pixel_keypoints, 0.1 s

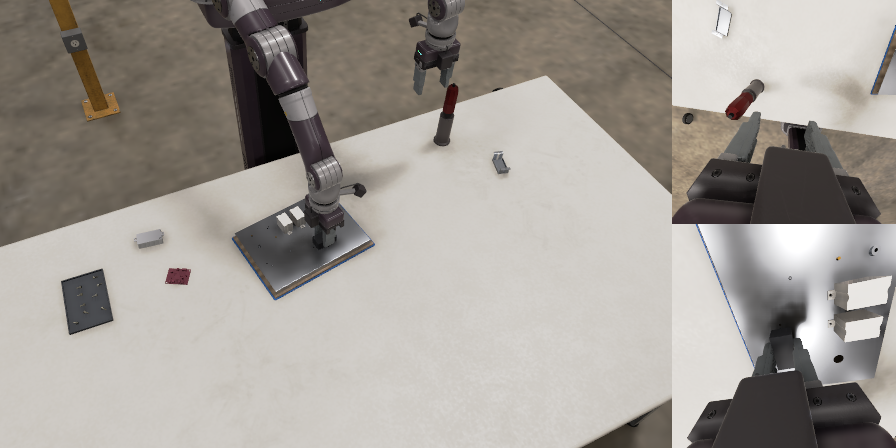R -28 29 1427, -1 61 79, -56 -66 51, 27. L 238 -349 1463, -2 61 79, -91 31 -26, 64. Base. Camera 1193, 2 -61 -79

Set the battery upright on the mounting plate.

R487469501494528499481505503 L601230500579297500608284500
